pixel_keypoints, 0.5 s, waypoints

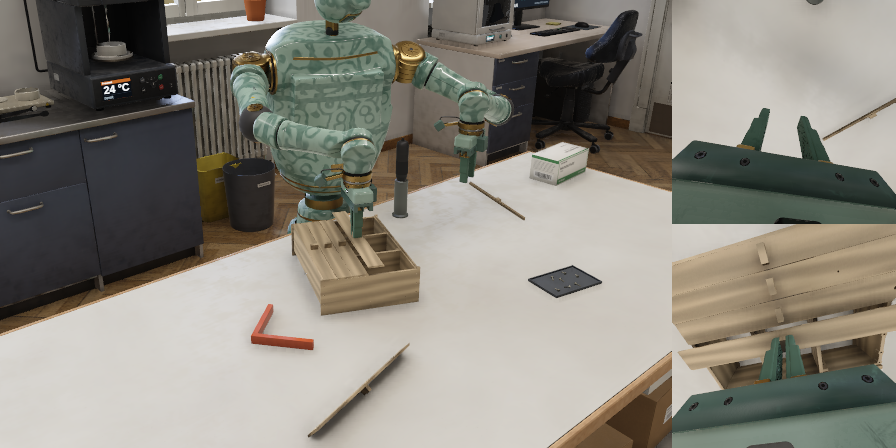R 48 17 1691, 0 91 41, -26 -40 88, 7. L 355 -132 1915, 0 91 42, 50 -36 79, 40. Base. Camera 834, 0 -91 -41

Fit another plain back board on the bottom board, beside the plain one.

R520447503521519505519514501 L633363500
